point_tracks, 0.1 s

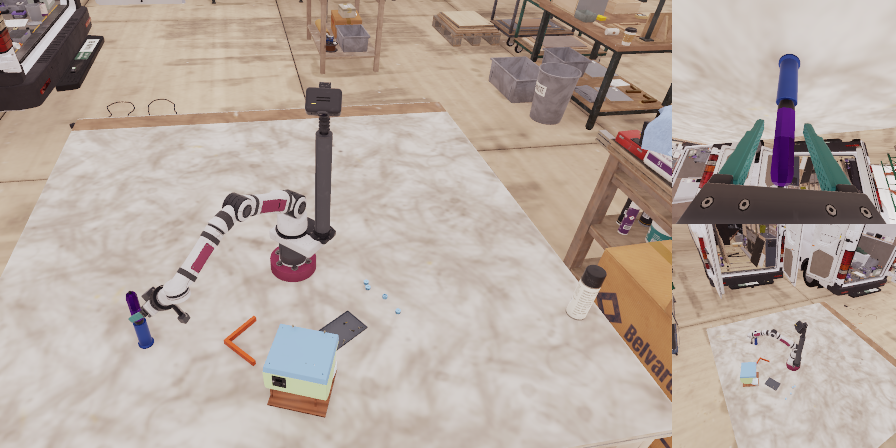R -574 256 1462, -65 34 68, -44 55 -70, 57. Camera 1292, 3 -78 -63
0: (156.9, 300.5, 1.381)
1: (149.4, 301.2, 1.490)
2: (130.6, 319.0, 1.435)

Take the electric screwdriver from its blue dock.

0: (153.2, 303.0, 1.388)
1: (147.1, 303.4, 1.497)
2: (128.0, 319.8, 1.446)
